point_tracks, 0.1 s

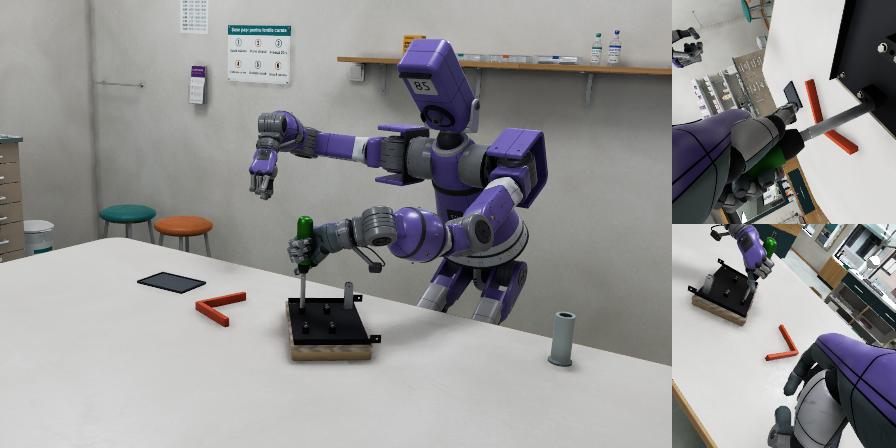R -189 -64 1806, -4 97 22, -17 21 -96, 6, tips 18 32 106, 18 62 108, 7 43 74, -10 40 66. L -115 82 1420, -85 39 -35, 42 13 -90, 0, tips 65 -95 79, 21 -31 71, 5 -28 60, -10 -25 53. Base. Camera 1324, 4 -97 -23
0: (266.2, 155.1, 1.779)
1: (266.6, 198.5, 1.818)
2: (264.0, 200.2, 1.793)
3: (0.018, 0.032, 0.106)
4: (0.018, 0.062, 0.108)
5: (0.007, 0.043, 0.074)
6: (-0.010, 0.040, 0.066)
10: (329.1, 238.7, 1.462)
11: (282.6, 262.3, 1.411)
12: (279.3, 260.6, 1.429)
13: (0.065, -0.095, 0.079)
14: (0.021, -0.031, 0.071)
15: (0.005, -0.028, 0.060)
16: (-0.010, -0.025, 0.053)
base: (0.000, 0.000, 0.000)

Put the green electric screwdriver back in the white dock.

0: (266.1, 155.2, 1.778)
1: (266.4, 198.6, 1.818)
2: (263.9, 200.3, 1.793)
4: (0.018, 0.062, 0.107)
5: (0.006, 0.043, 0.074)
10: (329.4, 241.5, 1.463)
11: (282.9, 265.0, 1.413)
12: (279.6, 263.3, 1.431)
13: (0.065, -0.095, 0.080)
14: (0.022, -0.031, 0.066)
15: (0.005, -0.032, 0.059)
16: (-0.011, -0.029, 0.051)
